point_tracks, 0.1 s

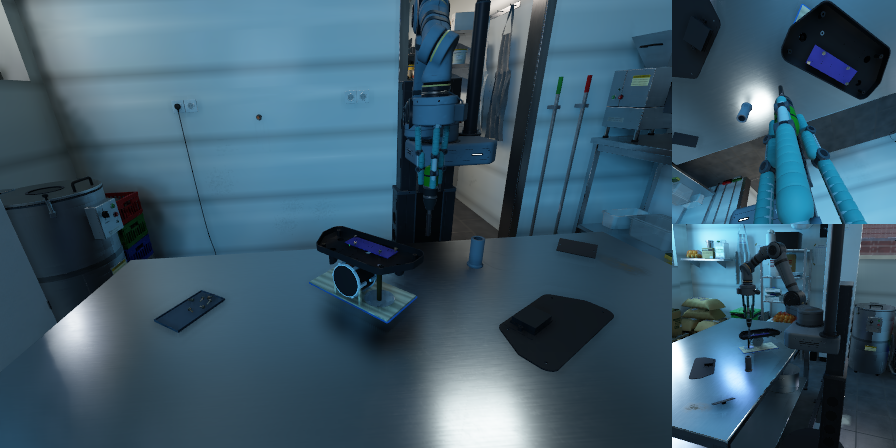R 241 -111 816, 6 92 38, -91 21 -36, 35. Base. Camera 512, -5 -93 -37
0: (432.6, 130.3, 0.770)
1: (438.6, 177.4, 0.826)
2: (421.2, 180.9, 0.806)
base: (0.000, 0.000, 0.000)

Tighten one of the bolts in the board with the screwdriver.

0: (417.3, 128.9, 0.751)
1: (418.5, 178.5, 0.800)
2: (411.9, 179.8, 0.792)
